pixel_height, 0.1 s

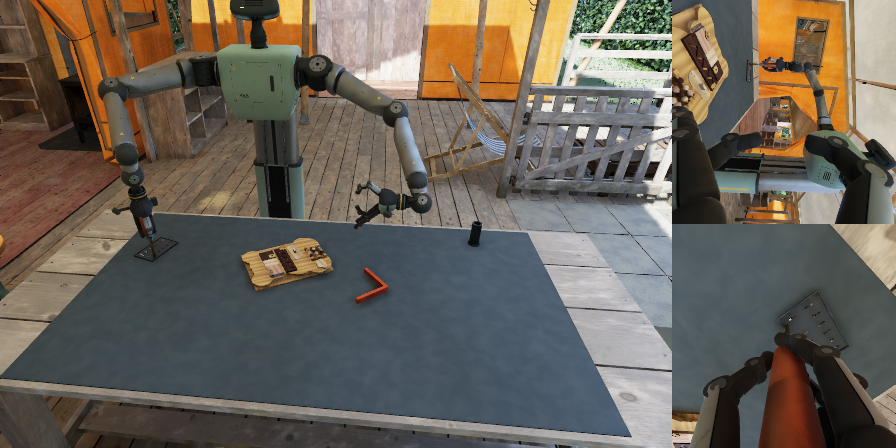R -711 860 1374, 0 100 1, -57 -1 82, 27, tips 0 -18 144, 23 -1 146, 0 26 145, -23 1 145. L 67 718 1360, -99 0 10, 0 -100 0, 43, tips 0 31 129, 23 -100 131, 0 -30 130, -23 -102 129. Base. Camera 987, 0 52 86, 100 0 0

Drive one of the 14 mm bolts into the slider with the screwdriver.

R148232127500508500485t500525488i500500500m500470487r500498499 L354199270500500500501t500501500i500497497m500500500r500500500 B500500500
